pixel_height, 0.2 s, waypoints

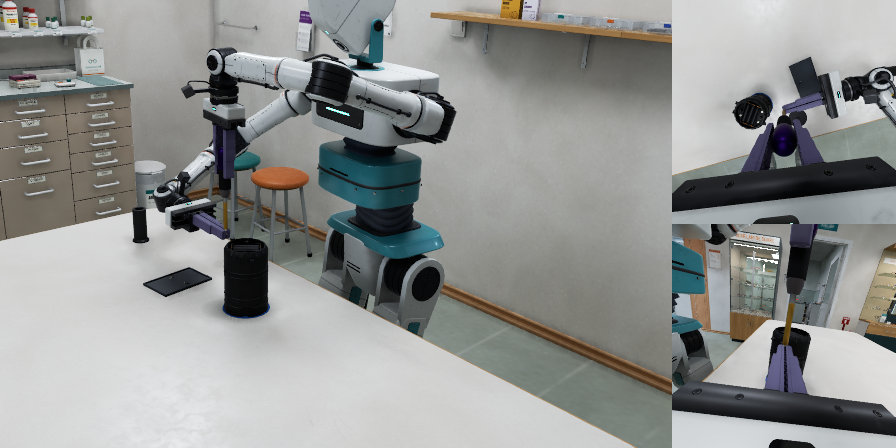R -256 650 1659, 70 9 -71, -71 0 -71, 2. L -249 486 1651, -1 100 0, -57 -1 82, 35. Base. Camera 805, 1 35 94, 100 -4 0

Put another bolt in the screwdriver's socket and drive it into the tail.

R223231157499500500498 L223173312500499500465 B500500500
